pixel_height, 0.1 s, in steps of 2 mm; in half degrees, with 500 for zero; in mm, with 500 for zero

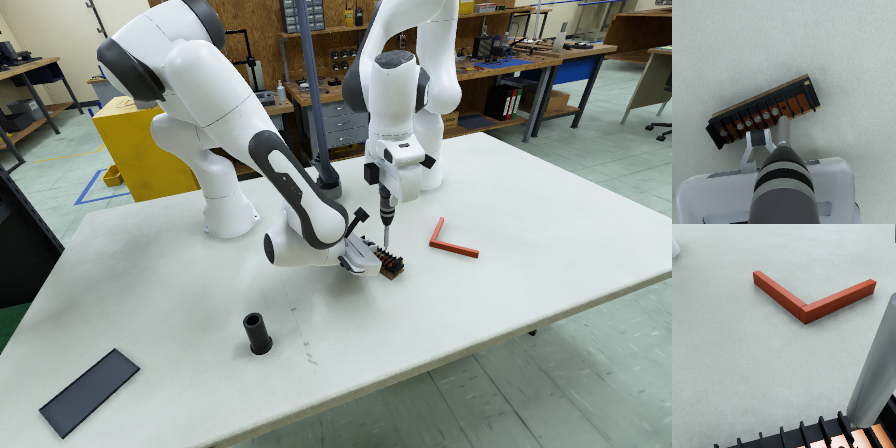R 55 539 634, 83 38 42, 45 0 -89, 0. L 93 373 616, -1 100 0, 31 0 -95, 35. Camera 1360, -4 59 81, 100 7 0

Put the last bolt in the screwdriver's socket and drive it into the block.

R370247407501500499500 L387197490500500500465
